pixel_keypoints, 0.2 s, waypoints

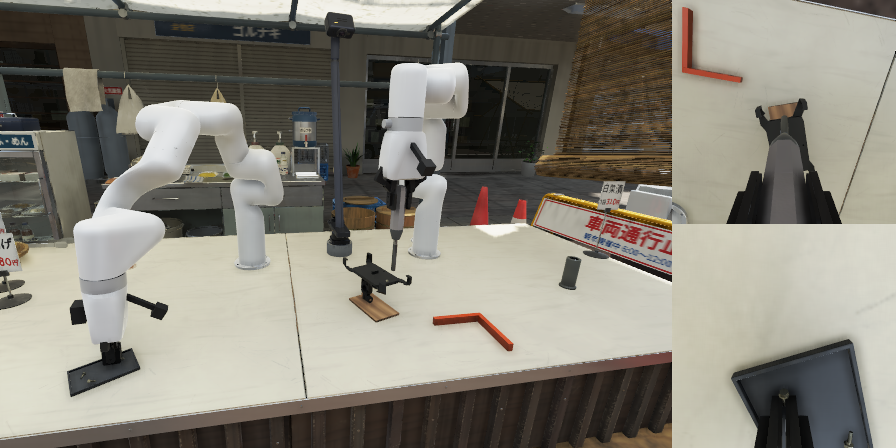R -465 265 692, -8 96 26, 39 27 -88, 2. L 146 -59 771, -2 96 29, -94 8 -34, 30. Camera 491, 2 -96 -29

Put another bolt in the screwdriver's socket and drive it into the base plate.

R271612500278686496275693504 L566380500558460506566459493
